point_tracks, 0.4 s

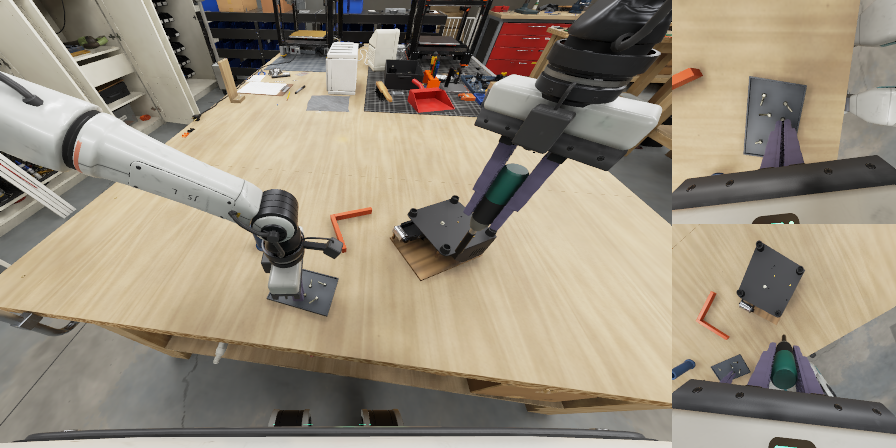R 228 -17 340, 0 67 75, 67 56 -50, 30. L -87 161 516, 0 67 74, 3 74 -67, 3. Base. Head 0 48. Camera 506, 0 -67 -74
0: (538.7, 136.3, 0.251)
1: (469.0, 203.3, 0.352)
2: (501.9, 220.9, 0.328)
10: (289.5, 265.5, 0.427)
11: (296.8, 297.8, 0.508)
12: (297.7, 288.3, 0.524)
base: (0.000, 0.000, 0.000)
head: (-0.002, 0.839)

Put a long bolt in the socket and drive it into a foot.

0: (538.9, 135.6, 0.250)
1: (478.5, 208.0, 0.345)
2: (491.7, 215.0, 0.335)
10: (287.6, 258.6, 0.409)
11: (296.0, 292.6, 0.491)
12: (296.8, 284.0, 0.505)
